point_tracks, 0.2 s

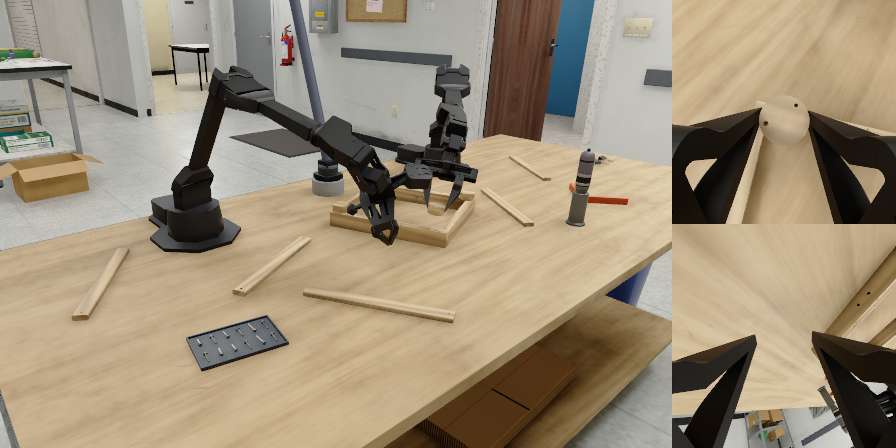R 108 17 1075, 31 67 67, -11 -68 73, 51. L 240 -44 1229, -26 95 -19, -94 -21 25, 40. Camera 512, 0 -93 -37
0: (371.7, 189.8, 0.994)
1: (390.0, 243.0, 1.050)
2: (383.8, 219.6, 1.101)
10: (447.3, 158.1, 1.252)
11: (423.7, 202.1, 1.237)
12: (448.6, 207.2, 1.222)

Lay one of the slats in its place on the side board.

0: (374.3, 199.5, 0.969)
1: (384.9, 259.1, 1.013)
2: (383.5, 236.2, 1.069)
10: (449.0, 164.5, 1.251)
11: (430.4, 210.5, 1.235)
12: (451.4, 213.4, 1.220)
